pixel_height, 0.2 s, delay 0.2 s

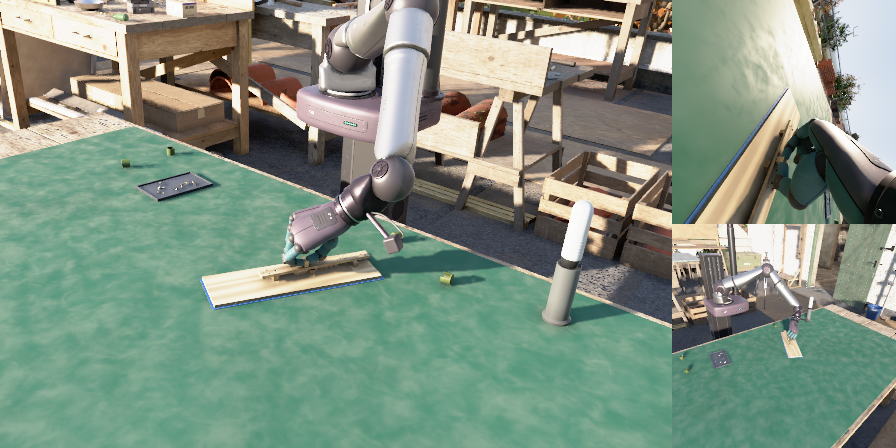R -32 579 999, -24 86 44, -89 -1 -45, 0, tips 18 36 106, 19 53 108, 6 44 69, -10 41 60, -22 41 55. Base. Camera 604, 2 44 90, 100 -5 0

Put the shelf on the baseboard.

R301261028499505500501t500503499i501498498m500500500r500500500l500500500 B500500500
